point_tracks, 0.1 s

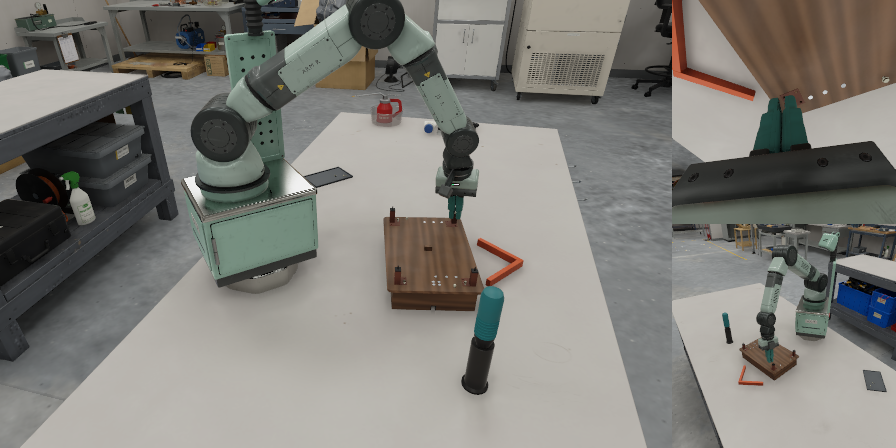R 302 -30 1155, 13 74 66, -94 -11 32, 6. Camera 697, -2 -85 -52
0: (456.4, 172.6, 1.076)
1: (459.7, 211.7, 1.151)
2: (449.2, 210.7, 1.159)

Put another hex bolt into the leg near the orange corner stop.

0: (457.1, 177.6, 1.087)
1: (459.1, 216.3, 1.161)
2: (451.1, 215.5, 1.168)
